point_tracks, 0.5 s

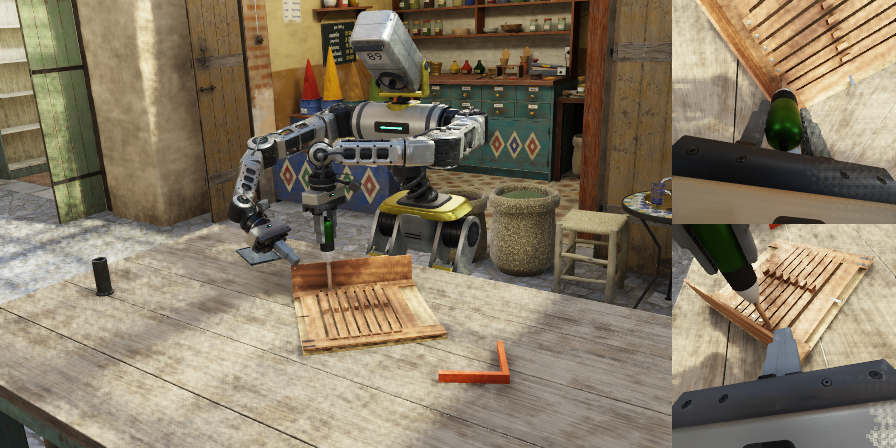R -105 89 1635, 70 62 -35, -61 27 -75, 0. L -24 29 1597, 6 95 30, -60 27 -75, 35. Base. Camera 677, -6 -95 -30
0: (261.3, 228.8, 1.677)
1: (295.7, 257.2, 1.643)
2: (290.5, 259.7, 1.628)
10: (322.3, 187.5, 1.561)
11: (318.3, 238.1, 1.576)
12: (332.1, 231.7, 1.618)
base: (0.000, 0.000, 0.000)

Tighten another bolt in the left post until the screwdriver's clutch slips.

0: (261.4, 230.3, 1.678)
1: (295.7, 259.0, 1.645)
2: (290.5, 261.5, 1.630)
10: (322.4, 182.4, 1.559)
11: (319.6, 232.6, 1.578)
12: (331.0, 227.4, 1.612)
